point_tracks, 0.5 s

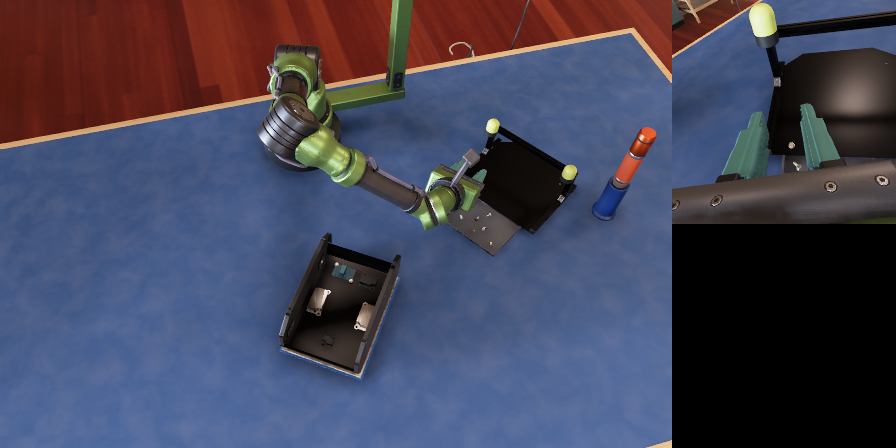R 274 -104 1330, 49 -37 79, 84 44 -31, 34. Camera 1086, 0 -57 -82
0: (449.0, 191.1, 1.235)
1: (457.8, 166.1, 1.339)
2: (481.9, 177.2, 1.322)

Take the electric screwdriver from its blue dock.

0: (468.5, 161.2, 1.168)
1: (462.6, 143.5, 1.283)
2: (491.1, 151.9, 1.270)
